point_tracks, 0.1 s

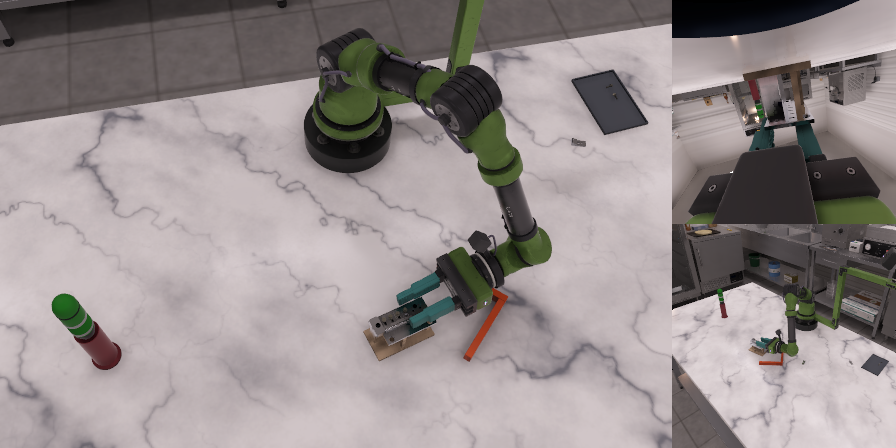R 120 135 1106, -89 45 -9, 44 78 -46, 33. Camera 1096, 0 -50 -86
0: (475.3, 273.6, 1.117)
1: (401.9, 294.0, 1.118)
2: (417.9, 321.6, 1.094)

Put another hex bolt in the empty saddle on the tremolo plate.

0: (476.4, 272.7, 1.113)
1: (402.8, 293.0, 1.115)
2: (418.8, 320.6, 1.091)
